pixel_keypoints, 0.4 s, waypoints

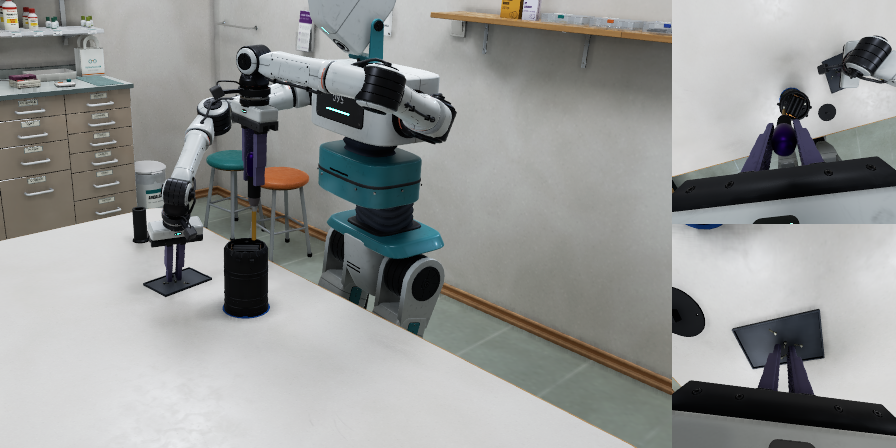R -422 133 1857, -16 81 57, -89 13 -43, 13. L -183 -104 1597, -5 94 35, -57 -31 76, 35. Base. Camera 805, 4 -94 -35

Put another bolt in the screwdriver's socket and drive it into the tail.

R339520500344573500332576500 L417347499415424491420427507 B500500500
